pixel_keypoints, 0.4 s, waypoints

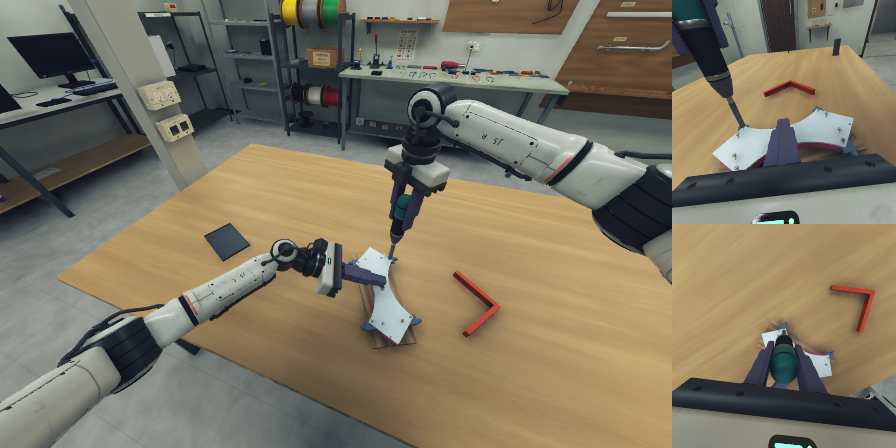R 160 -12 554, 0 72 70, 50 60 -62, 36. L 116 149 585, 93 29 24, -3 69 -72, 0. Base. Head 0 44. Camera 575, 0 -72 -69

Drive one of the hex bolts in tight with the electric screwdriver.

R575429502561489481566496521 L501567500 B500500500
